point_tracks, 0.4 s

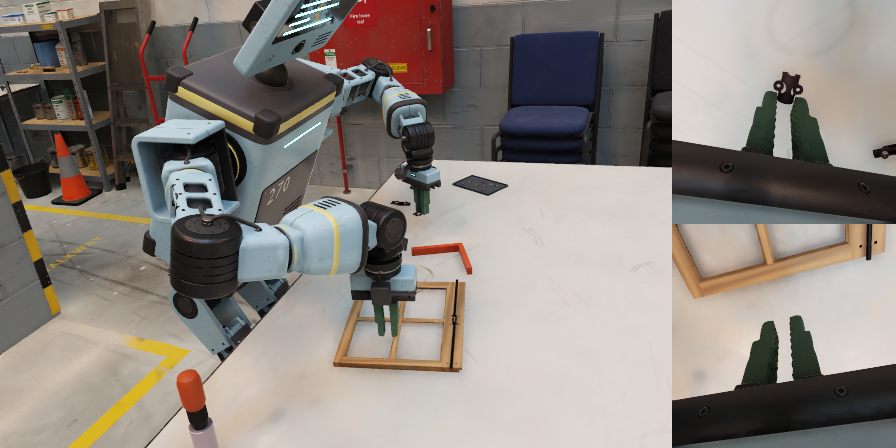R 95 189 1098, 11 90 42, 97 -1 -24, 13. L 239 -43 1676, 11 90 42, -54 -30 78, 15. Base. Camera 755, -11 -90 -42
0: (382.0, 269.8, 1.048)
1: (378.3, 326.8, 1.102)
2: (396.2, 327.5, 1.094)
10: (419.1, 166.8, 1.626)
11: (417.3, 205.8, 1.690)
12: (425.5, 209.3, 1.663)
base: (0.000, 0.000, 0.000)

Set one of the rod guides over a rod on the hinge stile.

0: (381.9, 269.8, 1.048)
1: (378.2, 326.7, 1.102)
2: (396.1, 327.4, 1.094)
10: (426.4, 177.8, 1.536)
11: (423.8, 219.1, 1.597)
12: (433.1, 221.6, 1.577)
